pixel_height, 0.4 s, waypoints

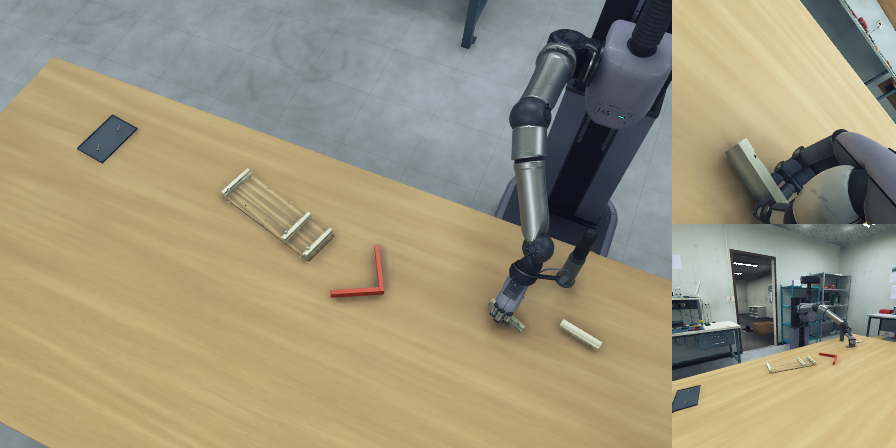R 393 1539 703, 0 100 0, -61 0 -80, 11, tips 13 27 105, 18 51 106, 3 50 105, -10 47 102. Base. Camera 1552, -1 85 53, 100 1 0

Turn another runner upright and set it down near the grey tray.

R505315012500500500489t499511497i500492498m500498499r500498500
